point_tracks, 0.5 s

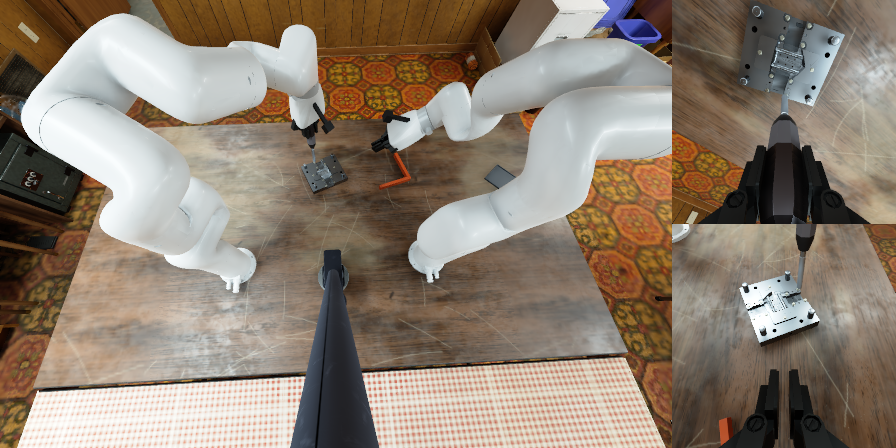R 152 -277 786, -77 27 59, -5 -93 36, 8. L -88 -317 741, -3 31 95, -73 64 -23, 29. Camera 782, 0 -36 -93
0: (411.3, 126.2, 0.716)
1: (378.8, 147.2, 0.781)
2: (377.9, 140.8, 0.791)
10: (304.9, 96.5, 0.627)
11: (302.9, 131.3, 0.736)
12: (314.1, 123.3, 0.747)

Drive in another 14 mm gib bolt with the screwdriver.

0: (411.3, 126.2, 0.716)
1: (378.8, 147.3, 0.781)
2: (377.9, 140.6, 0.791)
10: (304.9, 98.1, 0.632)
11: (306.2, 130.1, 0.744)
12: (310.8, 126.8, 0.749)
